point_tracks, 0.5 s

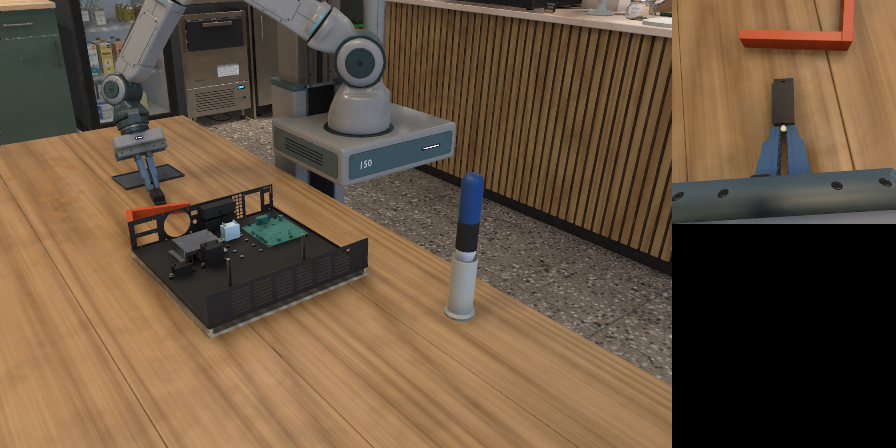R -419 -89 1382, 29 96 4, -86 28 -43, 6. Base. Camera 1304, 0 -90 -43
0: (135.1, 133.4, 1.378)
1: (156.8, 182.4, 1.388)
2: (145.5, 185.3, 1.377)
base: (0.000, 0.000, 0.000)

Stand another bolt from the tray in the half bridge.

0: (135.0, 134.3, 1.379)
1: (155.6, 183.7, 1.388)
2: (146.9, 185.9, 1.379)
